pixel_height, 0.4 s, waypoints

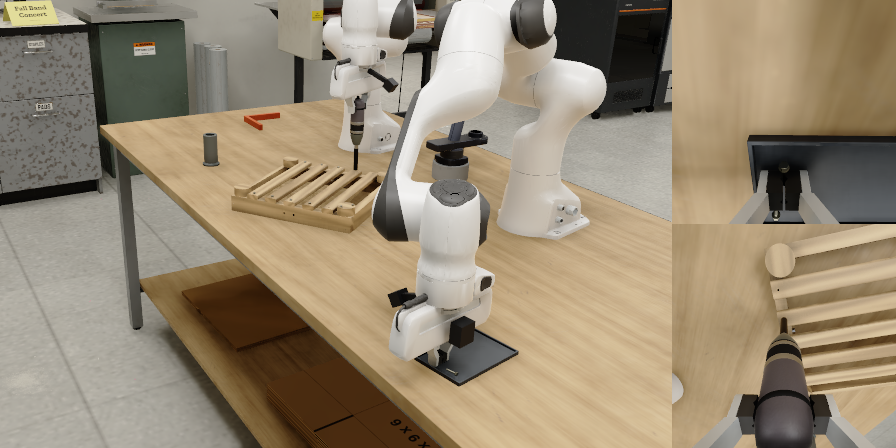R 65 438 1825, 1 100 0, -57 0 -82, 35. L 180 642 1007, 0 100 0, 75 0 66, 2. Camera 658, 1 38 92, 100 -3 0

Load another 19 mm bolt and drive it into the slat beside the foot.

R357107216499500500465 L438353020500500500498
